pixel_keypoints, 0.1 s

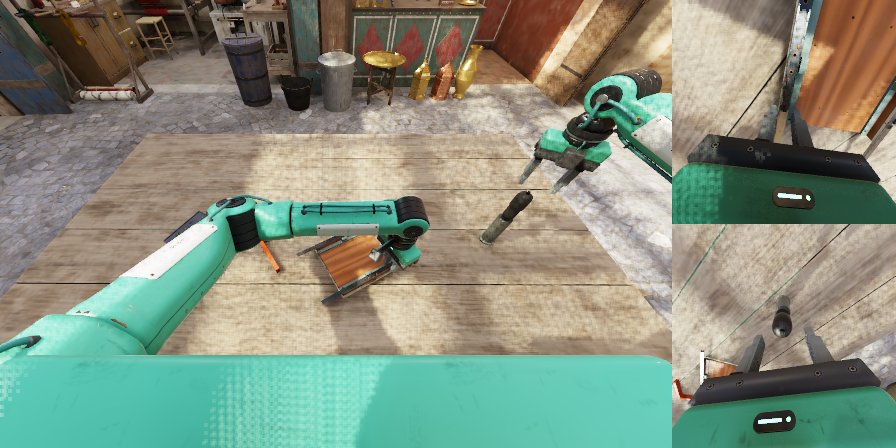R 500 -100 575, 0 61 79, 86 40 -31, 60. L 157 114 668, -1 62 79, -49 -69 54, 21. Base. Head 0 52. Camera 640, 0 -61 -79

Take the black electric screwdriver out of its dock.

R740373499 L563522492549549493558565493 B500500500 E500500
